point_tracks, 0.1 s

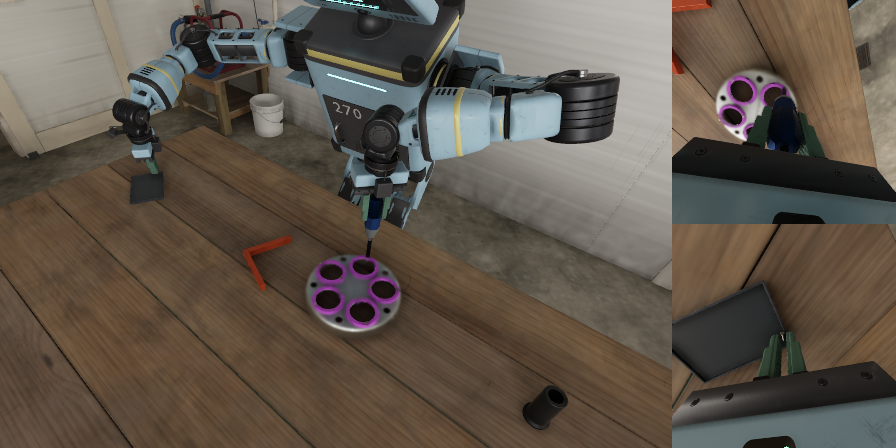R -592 -182 1197, -8 62 78, -19 -78 60, 9. L 85 -24 828, -4 75 66, 98 -10 17, 33. Base. Camera 713, 4 -75 -67
0: (141.0, 137.7, 1.104)
1: (152.9, 170.3, 1.188)
2: (153.8, 164.2, 1.206)
10: (379.0, 167.1, 0.749)
11: (384.1, 211.1, 0.833)
12: (361.3, 213.4, 0.824)
base: (0.000, 0.000, 0.000)

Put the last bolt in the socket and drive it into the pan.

0: (141.0, 137.8, 1.104)
1: (152.9, 170.5, 1.189)
2: (153.9, 164.3, 1.206)
10: (378.9, 167.3, 0.749)
11: (377.0, 212.0, 0.830)
12: (368.4, 212.9, 0.827)
